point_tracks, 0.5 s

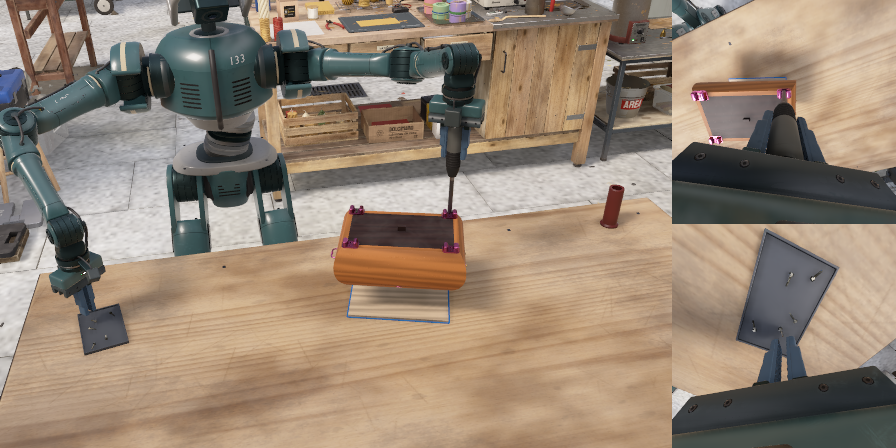R -568 191 1524, 3 85 53, -51 47 -72, 9. L 259 -158 1464, 3 85 52, 93 17 -33, 32. Base. Camera 994, -3 -85 -53
0: (74.2, 263.8, 1.460)
1: (91.3, 303.1, 1.534)
2: (81.5, 310.1, 1.513)
10: (456.7, 99.3, 1.401)
11: (464.6, 152.8, 1.455)
12: (441.3, 149.6, 1.472)
base: (0.000, 0.000, 0.000)

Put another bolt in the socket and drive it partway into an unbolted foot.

0: (74.2, 263.7, 1.459)
1: (91.4, 302.9, 1.534)
2: (81.4, 310.2, 1.513)
10: (457.5, 91.0, 1.390)
11: (458.0, 144.2, 1.450)
12: (449.0, 142.9, 1.456)
